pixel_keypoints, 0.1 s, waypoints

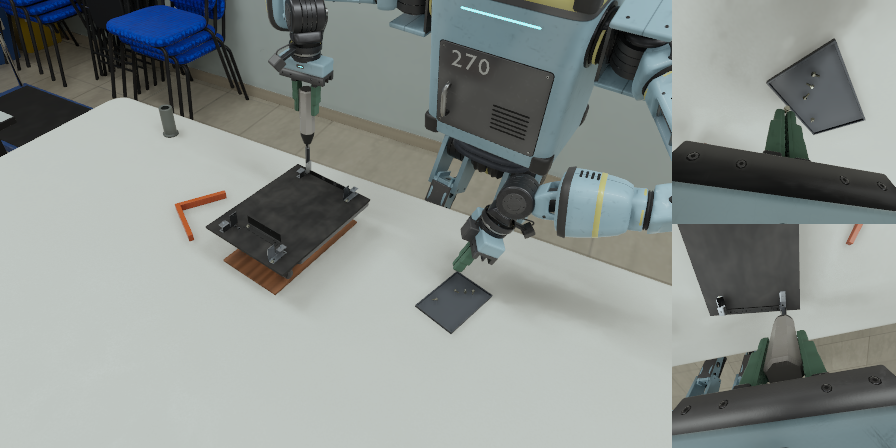R -67 -267 1120, -3 74 67, -88 -34 34, 33. L 267 87 1058, -37 67 64, -9 67 -74, 2. Base. Camera 826, 3 -74 -67

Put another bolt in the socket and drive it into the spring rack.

R469248499474326504466322494 L653504500622563502621555498 B500500500
